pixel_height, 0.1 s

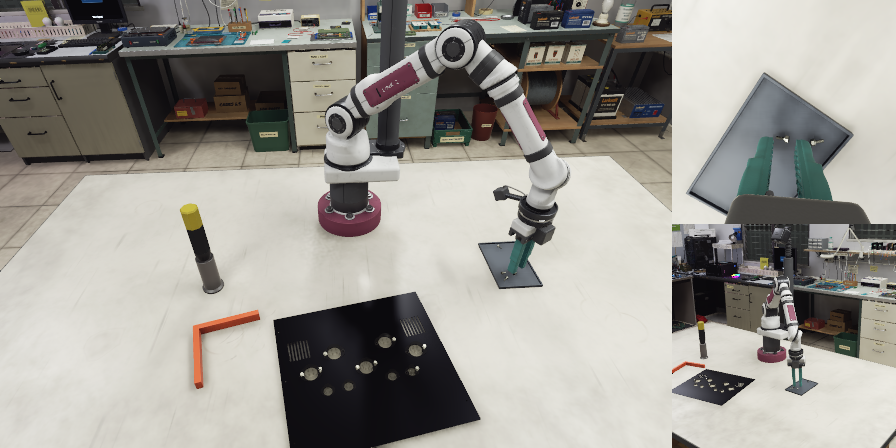R 380 642 650, 2 100 5, -85 4 -52, 17. Camera 675, -2 62 78, 100 3 0

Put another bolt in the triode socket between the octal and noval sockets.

R517263040518528497500
